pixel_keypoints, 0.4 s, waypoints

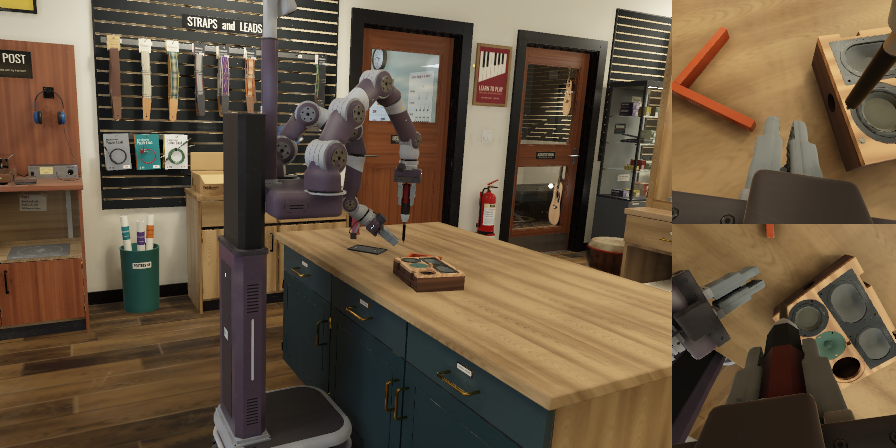R 257 -81 1970, -4 98 19, 97 9 -22, 31. L 221 64 2052, 76 64 13, -9 30 -95, 9. Base. Camera 554, 3 -98 -19

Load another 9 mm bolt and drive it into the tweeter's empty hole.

R573420485568469483573469486 L536488531550528538552521540 B500500500
